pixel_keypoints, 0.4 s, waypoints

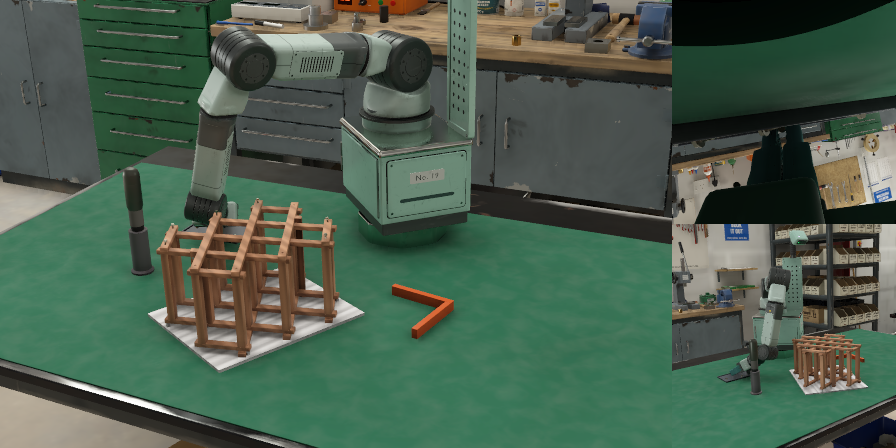R -259 -9 2252, 4 12 99, -100 2 4, 6. Camera 896, -3 -92 -40

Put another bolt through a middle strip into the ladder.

R375371468386414464377415463
